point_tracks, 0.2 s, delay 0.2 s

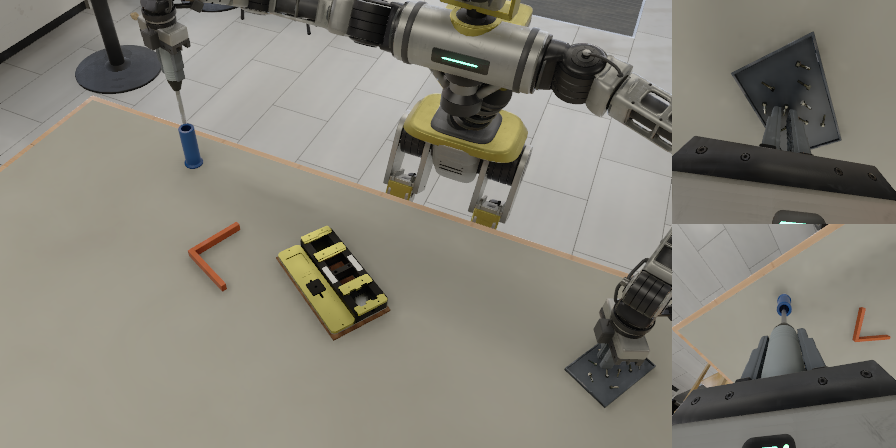R -366 -343 1357, 0 68 74, 76 48 -44, 38. L 516 257 1156, 0 67 74, -4 74 -67, 10. Base. Camera 1799, 0 -68 -74
0: (160.5, 20.8, 1.269)
1: (163.8, 65.3, 1.370)
2: (180.1, 74.9, 1.345)
10: (627.1, 323.0, 1.067)
11: (606.9, 364.6, 1.146)
12: (602.9, 350.8, 1.166)
base: (0.000, 0.000, 0.000)

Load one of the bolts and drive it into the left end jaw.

0: (160.6, 20.2, 1.267)
1: (165.2, 65.6, 1.367)
2: (178.7, 73.5, 1.346)
10: (626.9, 323.6, 1.069)
11: (606.1, 362.8, 1.151)
12: (603.4, 353.5, 1.164)
